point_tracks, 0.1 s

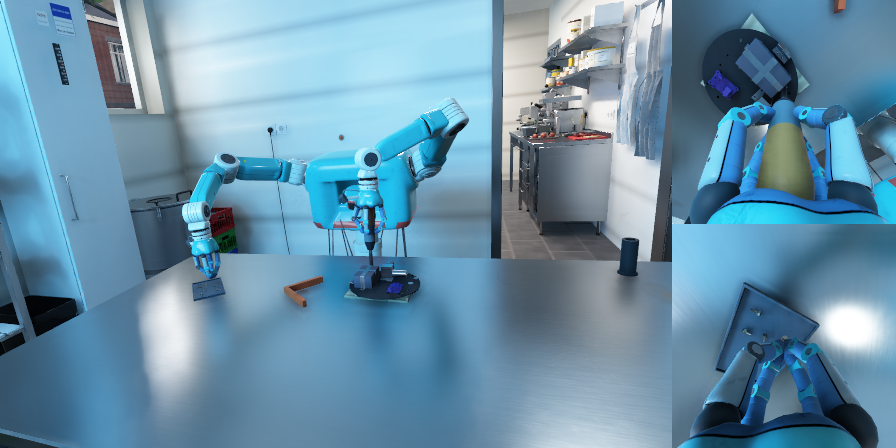R -420 169 1318, 15 97 20, 98 -17 7, 0, tips 0 -5 123, 5 0 123, 0 6 124, -6 0 124. L 104 18 1195, 5 98 20, -94 -2 33, 27, tips 0 22 122, 20 0 122, 0 -18 122, -19 0 122. Base. Camera 483, -9 -97 -24
0: (202.1, 239.1, 1.293)
1: (207.0, 273.9, 1.317)
2: (213.0, 272.8, 1.318)
3: (0.000, -0.005, 0.123)
4: (0.005, 0.000, 0.123)
5: (0.000, 0.006, 0.124)
6: (-0.006, 0.000, 0.124)
10: (367.9, 189.9, 1.171)
11: (361.7, 228.8, 1.203)
12: (376.7, 229.2, 1.188)
13: (0.000, 0.022, 0.122)
14: (0.020, 0.000, 0.122)
15: (0.000, -0.018, 0.122)
16: (-0.019, 0.000, 0.122)
base: (0.000, 0.000, 0.000)

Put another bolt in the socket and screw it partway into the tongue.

0: (205.1, 238.5, 1.296)
1: (210.1, 273.4, 1.317)
2: (216.2, 272.1, 1.320)
3: (0.000, 0.009, 0.114)
4: (-0.016, 0.000, 0.110)
5: (0.000, -0.017, 0.108)
6: (0.017, 0.000, 0.109)
10: (368.1, 190.9, 1.172)
11: (364.4, 229.8, 1.202)
12: (374.7, 230.1, 1.191)
13: (0.002, -0.010, 0.100)
14: (-0.023, 0.004, 0.081)
15: (0.010, 0.016, 0.096)
16: (0.014, 0.006, 0.099)
